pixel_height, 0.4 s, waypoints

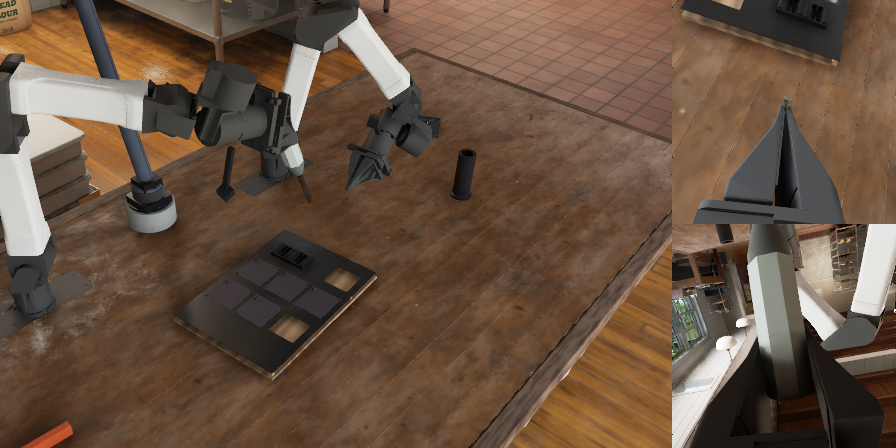R -65 609 1052, 59 26 77, -79 1 61, 34. L 58 799 1196, -41 59 -69, -87 -4 49, 2. Camera 883, 2 60 80, 100 -4 0

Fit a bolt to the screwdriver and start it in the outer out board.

R284136274498501500490 L322199082483519507498
